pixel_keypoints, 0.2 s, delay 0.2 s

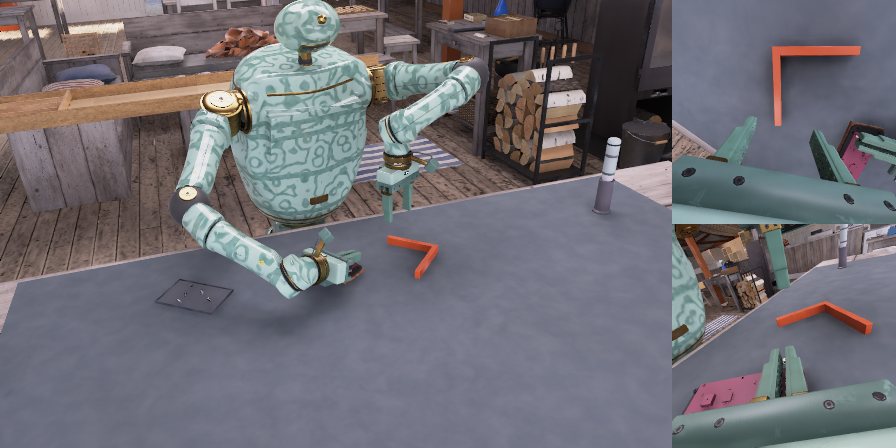R 41 75 1354, 65 -16 74, 75 28 -60, 6. L 151 -32 1413, 5 88 47, -65 38 -65, 68. Base. Camera 1503, -5 -88 -47

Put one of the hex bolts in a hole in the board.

R482565501513545500520550503 L560411500549490498571468502 B500500500
